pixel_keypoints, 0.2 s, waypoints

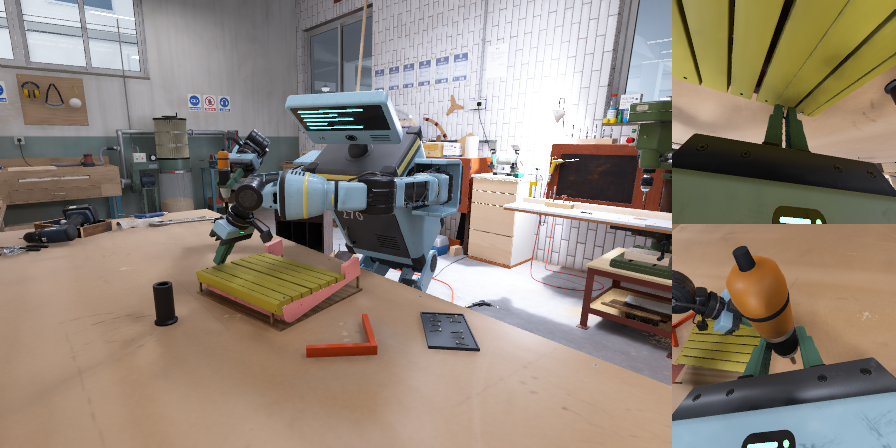R -337 -122 1157, -34 72 -60, -91 -9 40, 35. L -306 92 1009, -48 80 37, -45 14 -88, 6. Base. Camera 1153, 0 -98 -22

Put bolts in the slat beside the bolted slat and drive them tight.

R408402500392438506387438494 L401497501382552504387550497
